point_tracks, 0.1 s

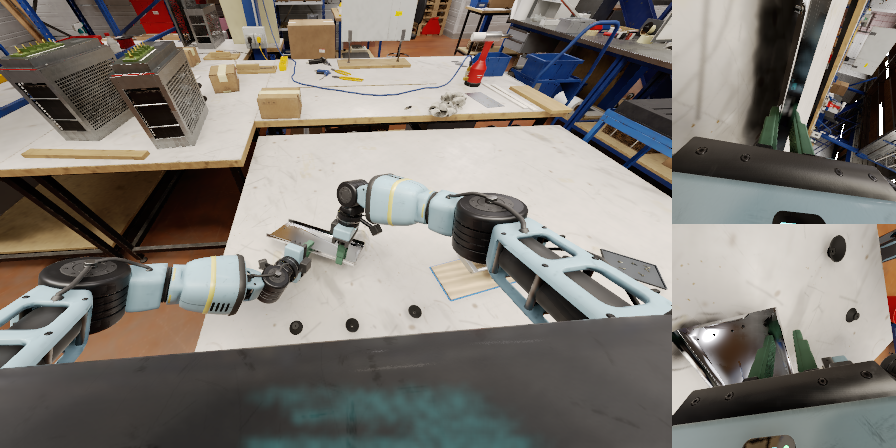R 16 102 685, -15 88 45, -34 38 -86, 26. L -86 74 731, 35 -36 87, 16 -89 -43, 15. Base. Camera 664, 0 -65 -76
0: (347.2, 221.7, 0.631)
1: (342.6, 252.6, 0.705)
2: (337.8, 260.3, 0.665)
10: (289.5, 264.7, 0.627)
11: (309.3, 241.2, 0.724)
12: (308.1, 250.2, 0.739)
base: (0.000, 0.000, 0.000)

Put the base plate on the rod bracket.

0: (348.2, 216.0, 0.623)
1: (343.4, 247.9, 0.696)
2: (338.7, 255.3, 0.657)
10: (289.5, 264.9, 0.627)
11: (309.1, 243.1, 0.726)
12: (308.4, 248.3, 0.735)
